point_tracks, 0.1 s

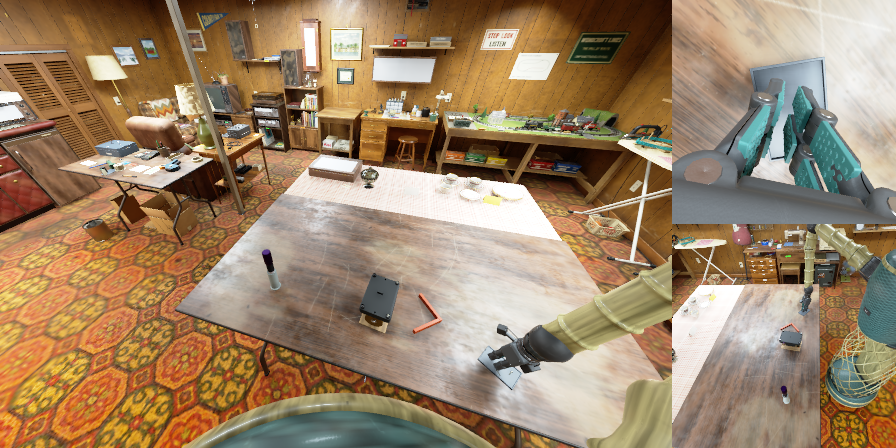R 551 463 759, -3 66 75, 98 -13 15, 12. Camera 1644, 0 -77 -63
0: (520.9, 351.7, 0.669)
1: (493.5, 360.6, 0.757)
2: (501.7, 358.5, 0.762)

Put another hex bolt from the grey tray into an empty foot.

0: (520.8, 351.7, 0.669)
1: (493.4, 360.6, 0.758)
2: (501.8, 358.6, 0.762)
